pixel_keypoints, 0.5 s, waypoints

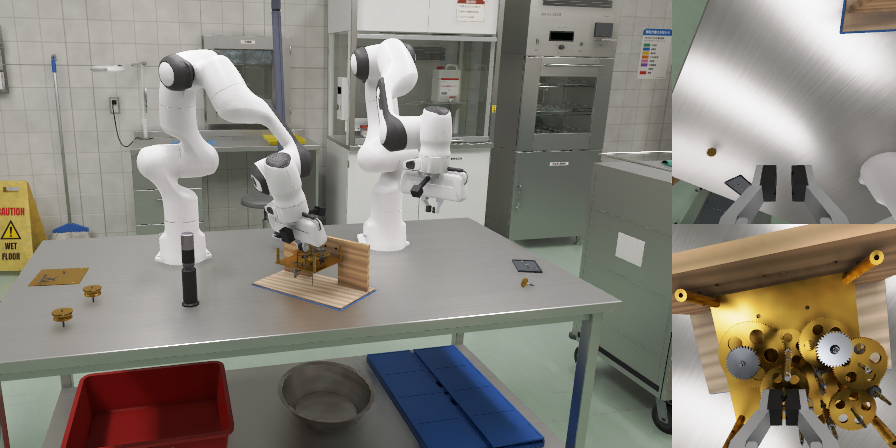R -97 63 1753, 20 83 52, 71 24 -66, 2. L 277 -45 1755, -1 96 26, -80 -17 58, 11. Camera 663, 2 -96 -26

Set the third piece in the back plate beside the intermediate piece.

R457479502464531500467533503 L596414500
